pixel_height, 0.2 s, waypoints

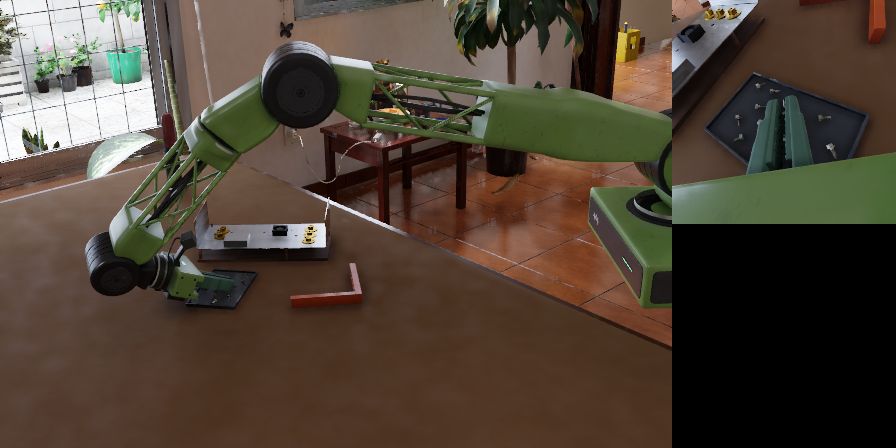R -230 713 1395, 80 43 42, 47 0 -88, 6. Base. Camera 725, -2 39 92, 100 4 0

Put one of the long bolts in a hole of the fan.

R232278023500500500499 B500500500
